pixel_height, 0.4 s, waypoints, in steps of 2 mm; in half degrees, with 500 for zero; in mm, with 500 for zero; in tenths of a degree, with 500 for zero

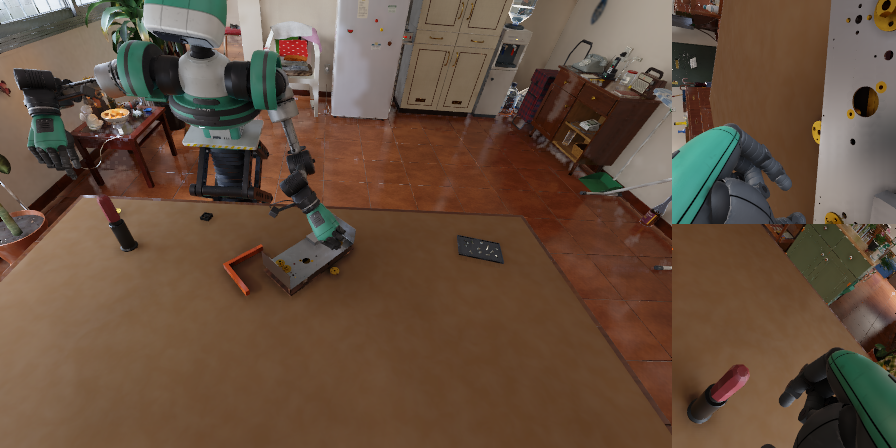R -669 496 703, 0 100 0, 37 0 -93, 23, tips 15 21 124, 15 74 125, 7 44 74, -10 40 66, -21 39 59. L 47 676 659, 56 78 29, -31 -13 94, 12, tips 15 -28 125, 15 -65 125, 6 -44 74, -10 -40 66, -21 -39 59. Base. Camera 1515, 5 68 74, 100 -7 0

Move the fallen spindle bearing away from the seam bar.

R074168509500500500499t500500500i499499500m500500500r500500500l500500501 L335246417500542529504t500503500i500496500m500500500r500500500l500500500 B500500500
